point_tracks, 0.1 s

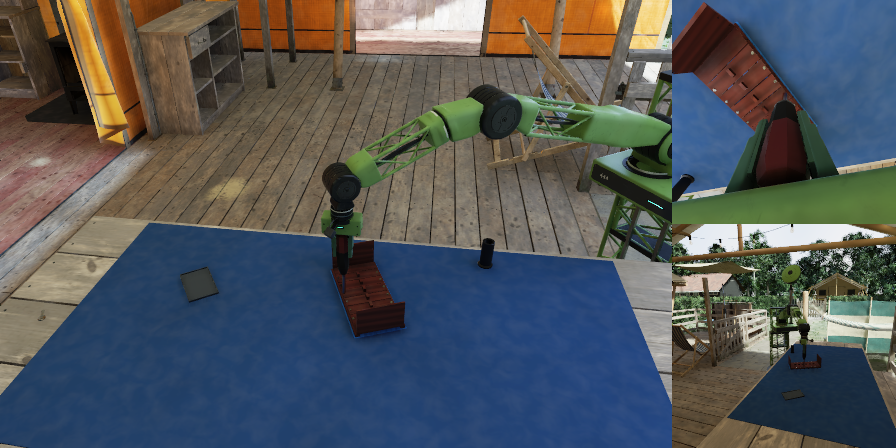R 20 93 1529, 3 85 53, -98 -8 17, 34. Base. Camera 1097, -3 -83 -56
0: (341.1, 219.9, 1.465)
1: (350.9, 255.3, 1.524)
2: (332.8, 253.7, 1.533)
base: (0.000, 0.000, 0.000)

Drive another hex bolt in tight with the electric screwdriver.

0: (341.2, 220.9, 1.466)
1: (345.4, 255.7, 1.528)
2: (338.3, 255.1, 1.532)
